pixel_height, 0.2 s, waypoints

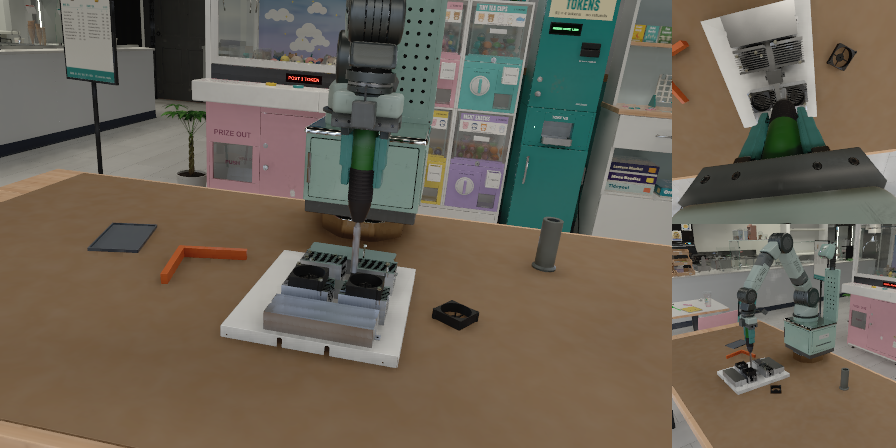R 52 197 784, 0 100 1, 98 0 -21, 37. Camera 428, 2 33 94, 100 -7 0

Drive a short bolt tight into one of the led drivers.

R362166245500500500463
